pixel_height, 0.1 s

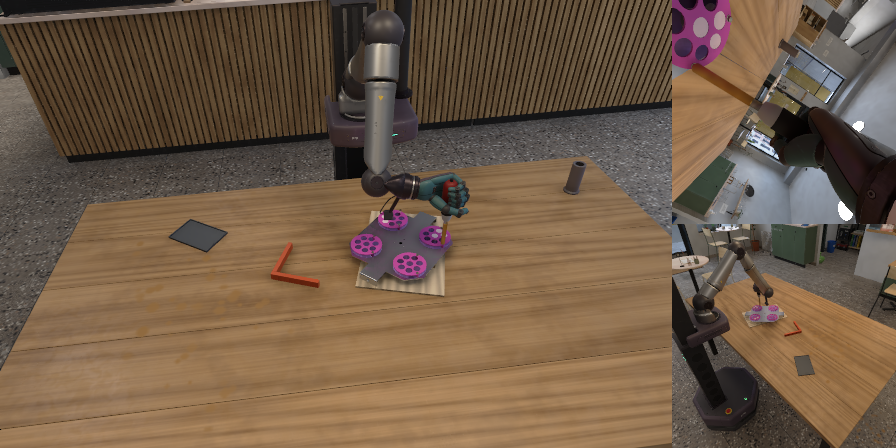R 294 694 903, 71 16 -69, 69 4 72, 0, tips 36 62 103, 19 35 72, 5 34 71, -9 31 65, -22 30 61. Base. Camera 877, -3 62 78, 100 4 0

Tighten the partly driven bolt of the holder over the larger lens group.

R469211179500500500500t499502499i500512484m500510487r499510486l502510489
